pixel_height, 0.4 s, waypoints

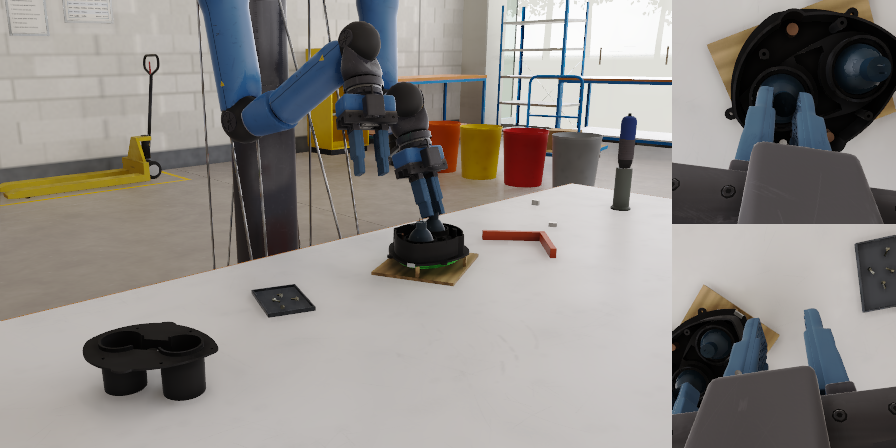R 58 183 1073, 7 92 -39, -94 -6 -32, 32. L 182 290 1206, 22 91 -34, -83 -1 -56, 18. Base. Camera 389, 0 25 97, 100 1 0

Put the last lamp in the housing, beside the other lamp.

R370167207500501500500 L431209099500500500514 B500500500
